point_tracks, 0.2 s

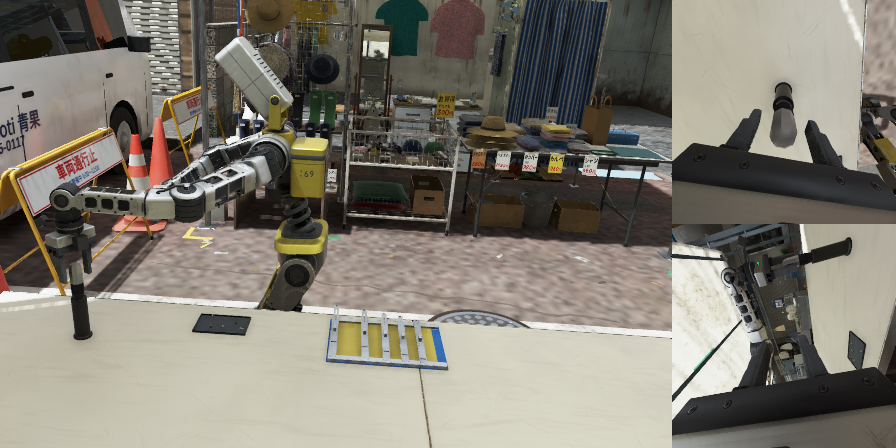R -561 -34 1770, 7 35 -93, -4 94 35, 40. L -674 128 1481, -5 94 35, 49 -28 82, 62. Base. Camera 1608, 5 -94 -34
0: (161.8, 200.0, 1.882)
1: (152.9, 202.9, 1.759)
2: (154.2, 221.2, 1.780)
10: (69.3, 229.3, 1.439)
11: (88.1, 267.1, 1.515)
12: (60.6, 278.3, 1.447)
base: (0.000, 0.000, 0.000)

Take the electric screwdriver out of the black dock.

10: (70.3, 236.7, 1.446)
11: (88.9, 274.0, 1.522)
12: (61.5, 285.4, 1.454)
